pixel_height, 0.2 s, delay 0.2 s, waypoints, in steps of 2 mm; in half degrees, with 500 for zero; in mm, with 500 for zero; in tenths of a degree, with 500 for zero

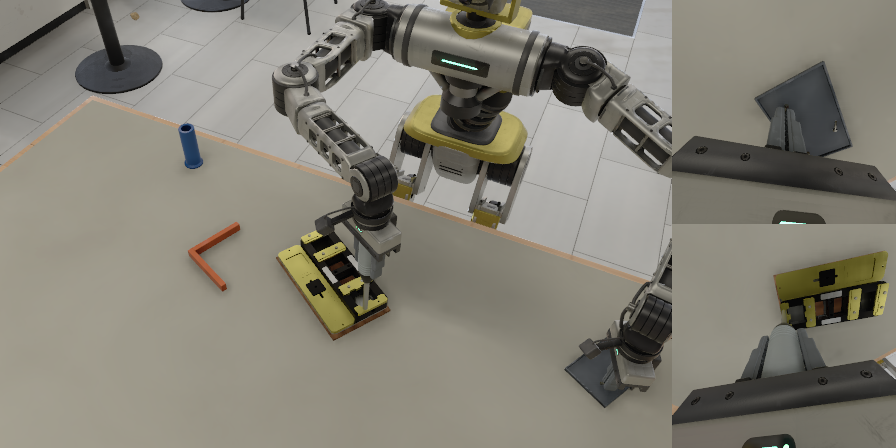R 59 857 694, 0 100 0, -55 0 83, 38. L 507 1017 542, 0 100 1, 12 -1 99, 2. Base. Camera 1799, 0 74 68, 100 0 0

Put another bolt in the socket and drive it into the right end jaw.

R367265467501500500490 L588361403512508513498 B500500500
